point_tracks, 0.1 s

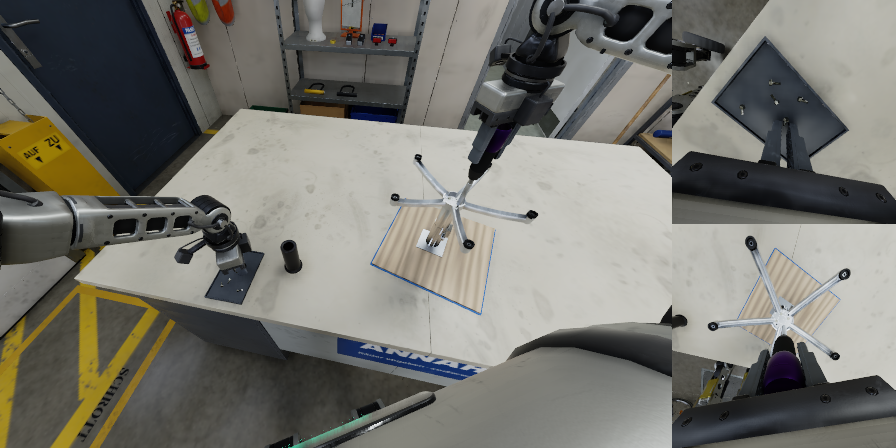R 278 -131 450, 0 64 77, 95 -24 19, 37. L -245 115 630, 0 64 77, -36 -71 60, 9. Base. Head -18 50. Camera 571, 0 -64 -77
0: (523.3, 82.1, 0.358)
1: (472.1, 155.1, 0.444)
2: (497.5, 149.6, 0.455)
10: (224.5, 240.0, 0.538)
11: (240.0, 262.6, 0.638)
12: (241.5, 271.8, 0.621)
base: (0.000, 0.000, 0.000)
head: (-0.313, 0.873)

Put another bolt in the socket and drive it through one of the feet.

0: (521.2, 81.5, 0.359)
1: (472.9, 154.0, 0.447)
2: (493.8, 149.5, 0.456)
10: (224.4, 240.6, 0.538)
11: (240.0, 262.9, 0.639)
12: (241.4, 272.2, 0.622)
